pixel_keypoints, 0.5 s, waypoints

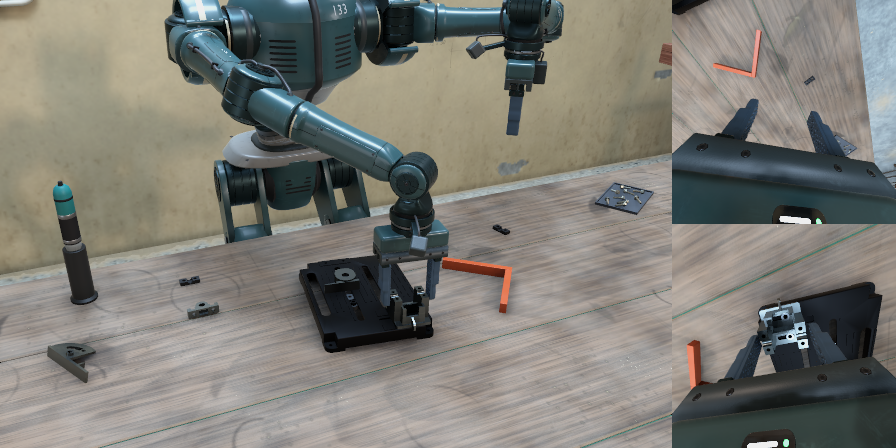R 119 115 1063, 1 90 43, -97 11 -21, 67. L 332 -191 1206, 0 89 45, 28 -43 86, 69. Base. Camera 655, 0 -89 -45

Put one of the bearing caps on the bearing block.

R575486491596580491546591491 L675301542666377542678403548 B500500500
